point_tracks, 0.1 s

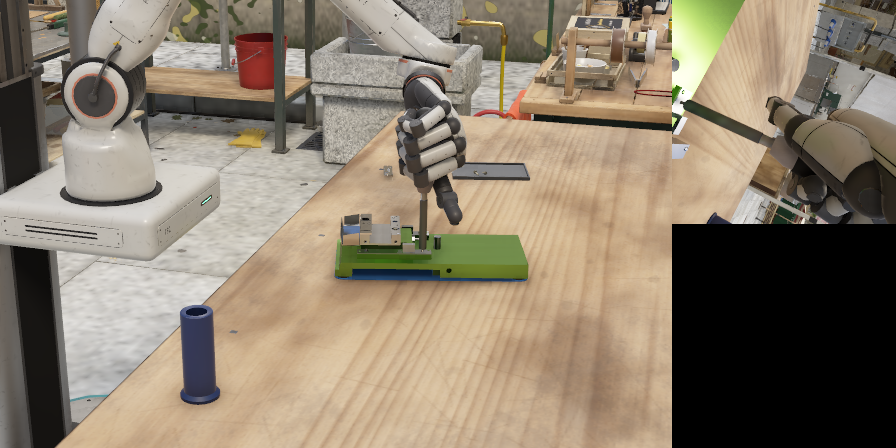R 72 -56 1591, -67 56 -48, 71 31 -63, 0, tips 93 135 113, 31 49 91, 8 49 78, -17 49 73, -40 53 82. Base. Camera 1415, 0 -94 -34
0: (438.3, 138.7, 1.649)
1: (380.2, 181.3, 1.598)
2: (390.7, 185.4, 1.585)
3: (0.093, 0.135, 0.113)
4: (0.031, 0.049, 0.091)
5: (0.008, 0.049, 0.078)
6: (-0.017, 0.049, 0.073)
7: (-0.040, 0.053, 0.082)
base: (0.000, 0.000, 0.000)

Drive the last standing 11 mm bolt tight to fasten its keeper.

0: (437.5, 138.5, 1.663)
1: (379.6, 177.8, 1.607)
2: (389.9, 181.2, 1.594)
3: (0.091, 0.136, 0.113)
4: (0.032, 0.050, 0.087)
5: (0.008, 0.053, 0.079)
6: (-0.017, 0.051, 0.070)
7: (-0.040, 0.054, 0.081)
